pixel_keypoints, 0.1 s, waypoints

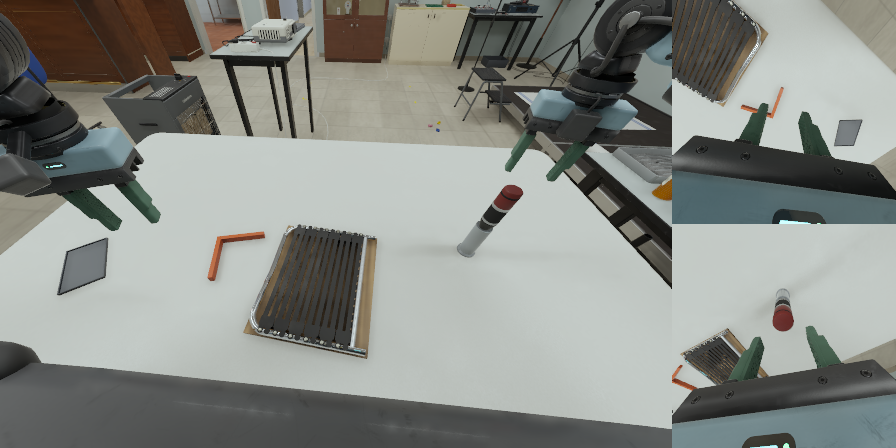R 368 -104 420, -1 67 74, 91 32 -27, 60. L -305 -10 334, 1 65 76, -96 20 -17, 44. Base. Head 5 50. Camera 535, 0 -65 -76

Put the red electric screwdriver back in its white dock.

done
